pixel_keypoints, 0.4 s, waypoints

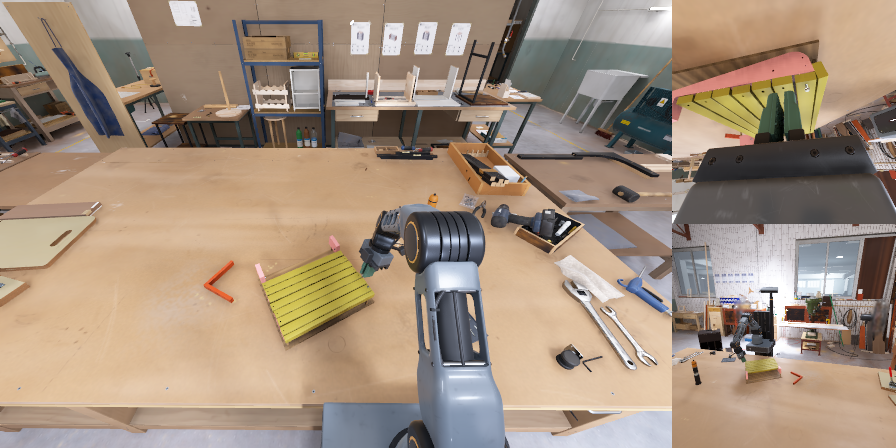R 104 159 808, -30 83 47, 49 55 -68, 6. Base. Camera 1507, 0 -76 -65

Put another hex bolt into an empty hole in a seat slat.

R544529508529569503532574512 B500500500
